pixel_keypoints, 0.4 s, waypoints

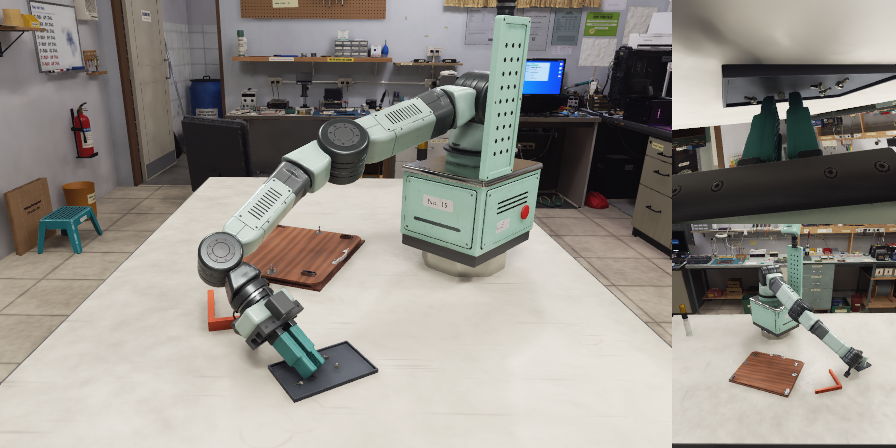R -39 217 787, 67 71 -22, 54 -27 80, 12. Camera 487, 1 -94 -33

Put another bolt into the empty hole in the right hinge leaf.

R424622500469715503479703498
